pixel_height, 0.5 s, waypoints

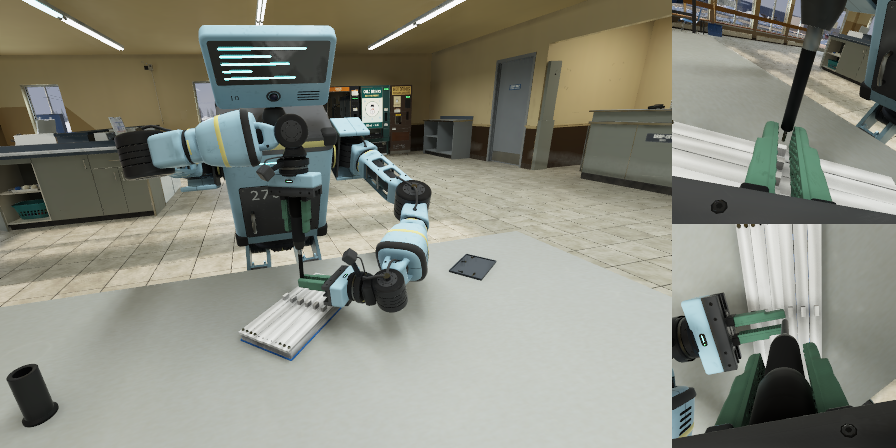R -98 242 705, -1 100 -4, -93 0 36, 34. L -89 381 701, -91 8 41, 42 0 91, 12. Base. Camera 474, -1 32 95, 100 4 0

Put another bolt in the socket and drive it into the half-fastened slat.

R284238225500500500466 L315284080492500482496
